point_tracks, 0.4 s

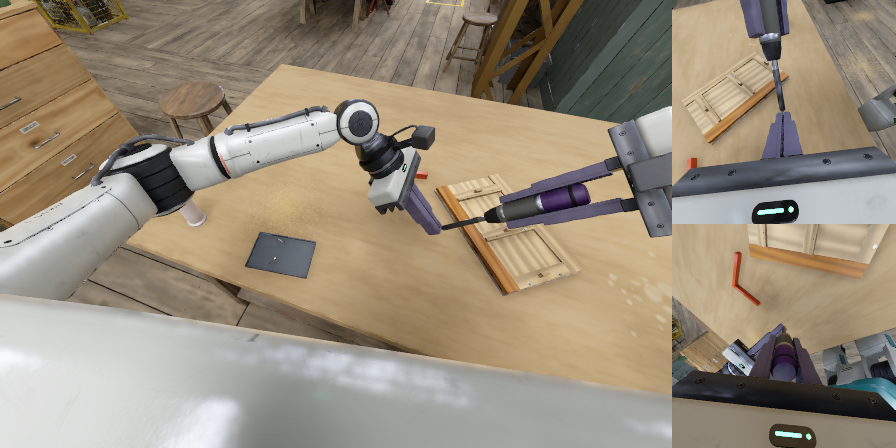R 279 -21 377, -55 24 80, 17 97 -17, 29. L 194 6 483, 64 62 45, -39 77 -51, 1. Base. Camera 528, 0 -55 -84
0: (631.4, 181.0, 0.281)
1: (508.8, 194.8, 0.381)
2: (518.2, 225.2, 0.372)
10: (400.7, 184.2, 0.429)
11: (430.7, 230.0, 0.477)
12: (432.7, 221.7, 0.488)
base: (0.000, 0.000, 0.000)

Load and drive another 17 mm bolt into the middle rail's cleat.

0: (628.7, 182.3, 0.282)
1: (510.1, 204.5, 0.380)
2: (513.9, 216.7, 0.377)
10: (401.9, 184.1, 0.425)
11: (432.5, 229.9, 0.474)
12: (434.4, 221.8, 0.484)
